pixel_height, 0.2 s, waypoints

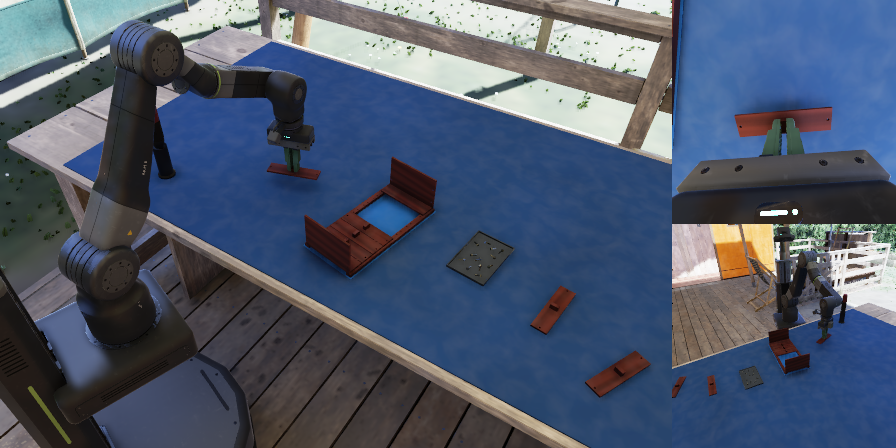R -126 895 1184, 0 100 0, -96 0 29, 7. Base. Camera 958, -1 68 73, 100 2 0

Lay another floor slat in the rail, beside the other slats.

R308172065500511499493 B500500500
